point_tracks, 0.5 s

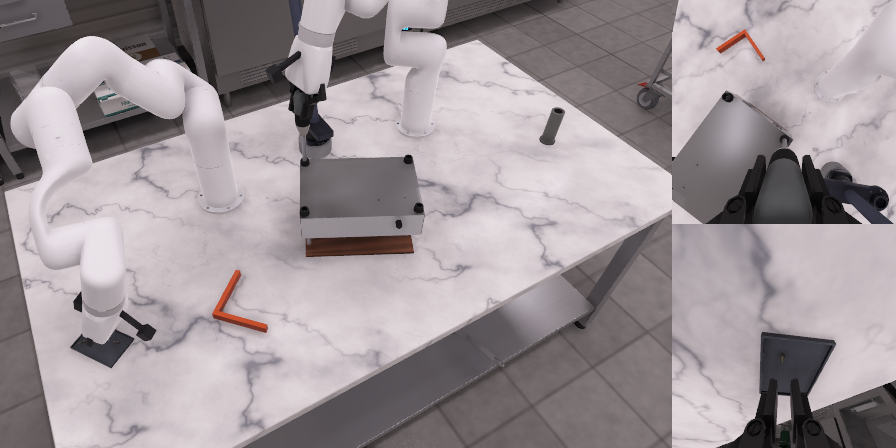R -497 228 1121, -33 55 77, -28 72 -64, 13. L -78 -272 1189, -23 77 59, -63 -58 52, 36. Camera 1049, 0 -66 -75
0: (103.2, 305.0, 1.029)
1: (108.1, 322.6, 1.131)
2: (99.3, 335.5, 1.110)
10: (311.3, 53.1, 1.118)
11: (293.5, 98.3, 1.203)
12: (308.1, 109.7, 1.174)

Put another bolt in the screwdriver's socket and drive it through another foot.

0: (103.2, 305.0, 1.029)
1: (108.0, 322.6, 1.131)
2: (99.3, 335.5, 1.110)
10: (310.3, 55.3, 1.119)
11: (294.3, 101.2, 1.203)
12: (306.3, 110.6, 1.179)
